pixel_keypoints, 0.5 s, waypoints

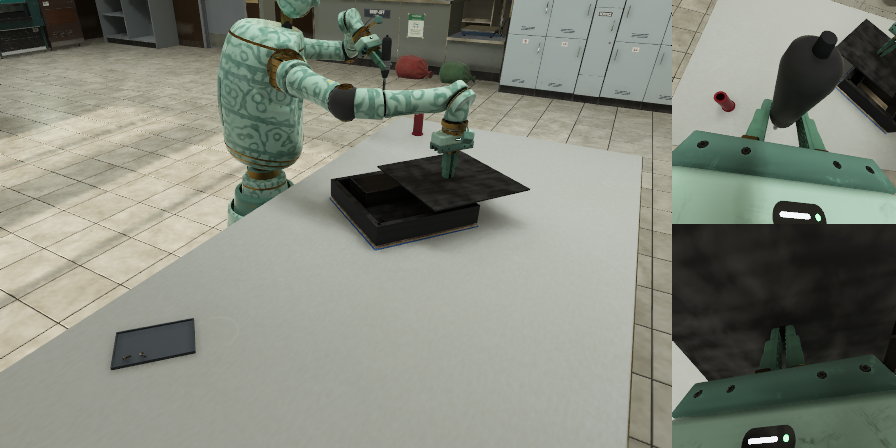R 315 -144 1306, 0 86 50, -92 20 -34, 7. L 181 -582 1704, 63 78 -1, -54 42 -73, 35. Base. Camera 1407, 0 -87 -50

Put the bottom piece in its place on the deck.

R616360500613421499607423501 L527225500545263503550261498 B474460478
